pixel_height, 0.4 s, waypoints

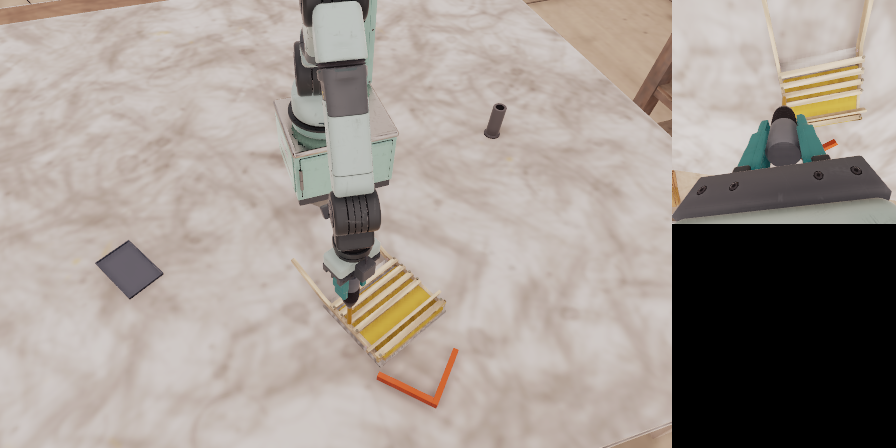R 28 816 500, 0 100 1, 77 -1 64, 36. Camera 1010, 0 78 62, 100 0 0

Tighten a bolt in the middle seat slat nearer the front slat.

R348285190500500500464
